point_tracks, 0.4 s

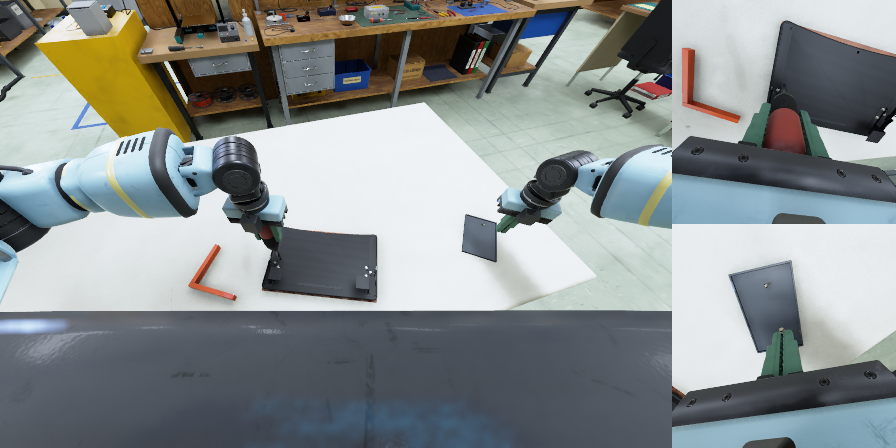R 463 10 623, 0 56 83, 94 28 -19, 2. L -160 26 532, 0 57 82, 100 8 -6, 36. Base. Head 0 56. Camera 1365, 0 -56 -83
0: (533.2, 198.6, 0.523)
1: (497.4, 225.5, 0.625)
2: (505.8, 227.7, 0.621)
10: (252.2, 200.9, 0.434)
11: (279.1, 234.9, 0.531)
12: (256.0, 232.9, 0.534)
base: (0.000, 0.000, 0.000)
head: (-0.001, 0.978)

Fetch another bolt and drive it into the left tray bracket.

0: (532.8, 198.4, 0.524)
1: (497.6, 225.5, 0.625)
2: (505.4, 227.6, 0.621)
10: (252.6, 201.9, 0.436)
11: (271.9, 234.8, 0.534)
12: (263.7, 234.0, 0.536)
